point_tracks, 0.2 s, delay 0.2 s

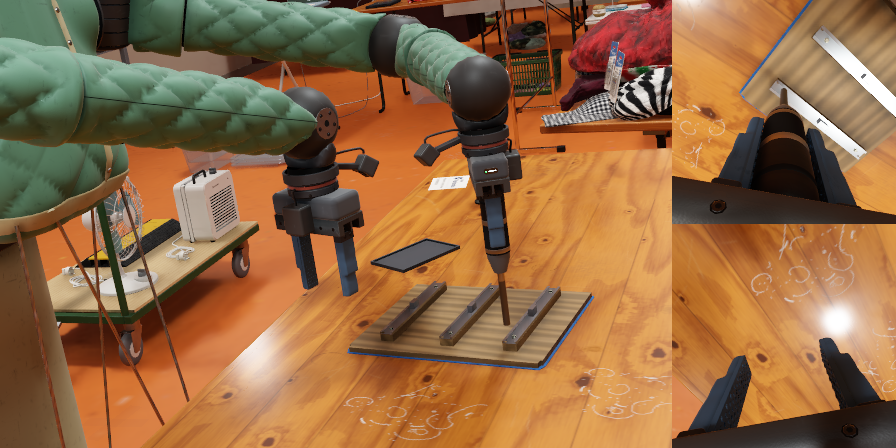R -9 74 1279, 16 95 29, 73 8 -68, 60. L 225 13 1413, 16 94 29, 4 -30 95, 35. Camera 635, -15 -95 -29
0: (312.9, 191.0, 1.245)
1: (306.1, 276.9, 1.306)
2: (351.4, 284.7, 1.252)
10: (484.4, 150.2, 1.378)
11: (492.3, 226.4, 1.439)
12: (496.6, 238.4, 1.386)

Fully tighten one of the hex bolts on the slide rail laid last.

0: (312.9, 190.9, 1.245)
1: (306.0, 276.8, 1.306)
2: (351.3, 284.5, 1.252)
10: (487.6, 153.1, 1.377)
11: (496.8, 232.9, 1.422)
12: (498.4, 237.3, 1.403)
